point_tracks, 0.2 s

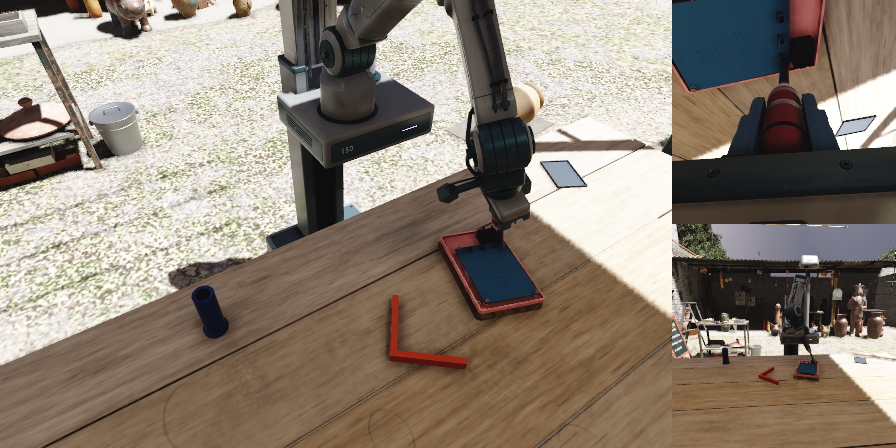R 306 -15 769, 33 42 85, -25 -83 50, 30. Base. Camera 688, -2 -72 -69
0: (499.7, 182.5, 0.667)
1: (505.1, 226.0, 0.756)
2: (493.0, 204.0, 0.781)
base: (0.000, 0.000, 0.000)

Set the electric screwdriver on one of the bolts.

0: (498.5, 185.0, 0.668)
1: (500.8, 220.4, 0.765)
2: (495.9, 211.6, 0.775)
